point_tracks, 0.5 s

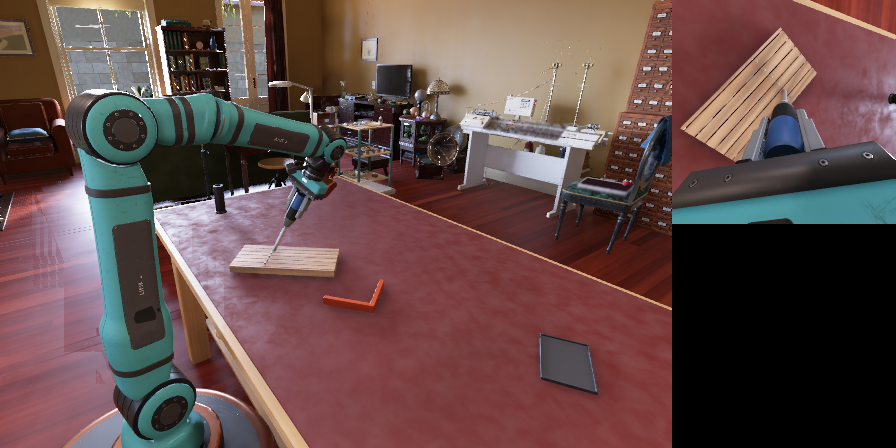R -125 -42 1178, -46 80 40, -70 -60 39, 35. Base. Camera 578, 0 -92 -38
0: (310.7, 175.2, 1.130)
1: (299.5, 214.5, 1.167)
2: (287.4, 203.7, 1.189)
base: (0.000, 0.000, 0.000)

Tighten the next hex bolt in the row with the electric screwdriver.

0: (284.1, 162.3, 1.119)
1: (283.9, 203.7, 1.156)
2: (273.1, 198.2, 1.179)
